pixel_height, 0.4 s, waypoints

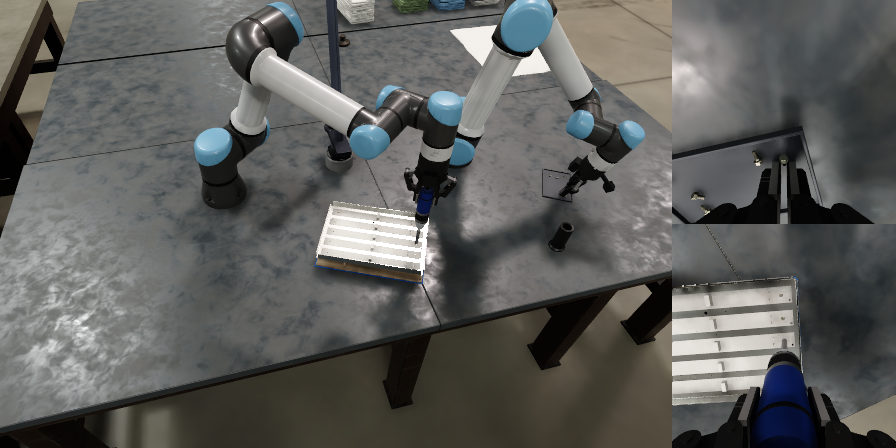R 240 841 853, -1 100 -1, 96 1 -28, 38. L 773 1046 1093, -25 96 16, -54 0 -84, 5. Camera 1076, 0 74 67, 100 0 0

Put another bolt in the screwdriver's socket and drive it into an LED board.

R425196234500500500463 L565190029500500500502
